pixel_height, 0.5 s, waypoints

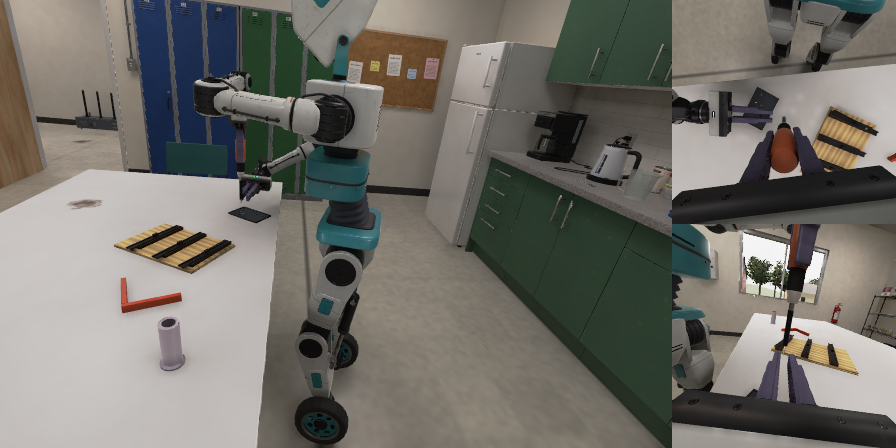R -309 482 1294, -8 13 -99, -100 0 8, 14. L -313 316 1247, 1 100 -1, 16 -1 -99, 35. Base. Camera 578, 4 40 92, 99 -11 0

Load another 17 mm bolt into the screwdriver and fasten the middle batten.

R242197098500496500500 L238157266500497500490 B500500529
